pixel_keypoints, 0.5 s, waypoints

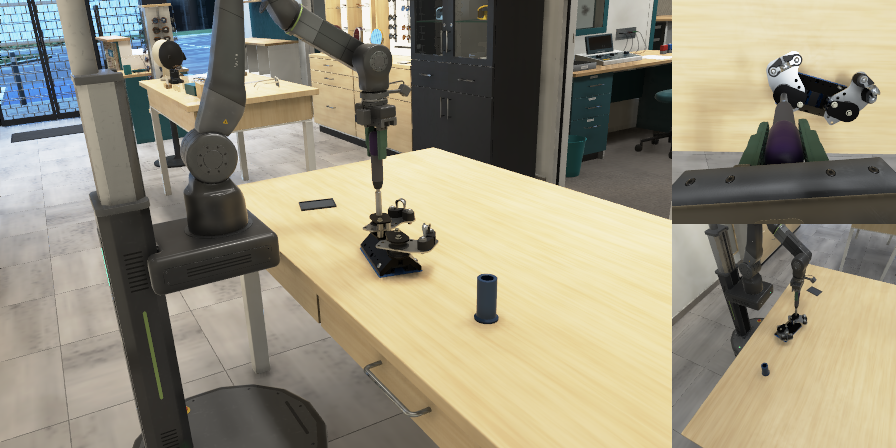R 101 -177 1491, 6 93 35, 54 26 -80, 35. Base. Camera 619, -7 -93 -35

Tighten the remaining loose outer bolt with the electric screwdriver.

R537324501534393498545397504
